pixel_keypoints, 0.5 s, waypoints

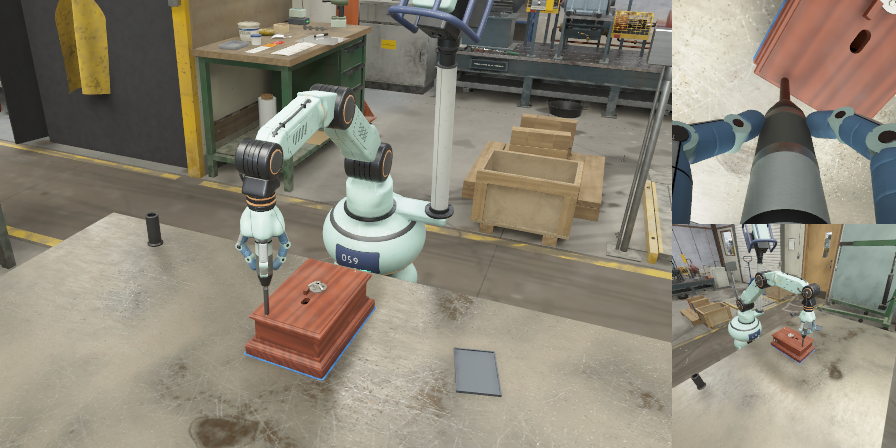R -154 93 1292, -2 88 48, 92 20 -34, 29, tips 0 -23 145, 20 14 145, -18 9 143. Base. Camera 907, 2 -89 -45

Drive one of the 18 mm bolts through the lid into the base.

R426496502421565501435571505t500517492i478483486m519490489
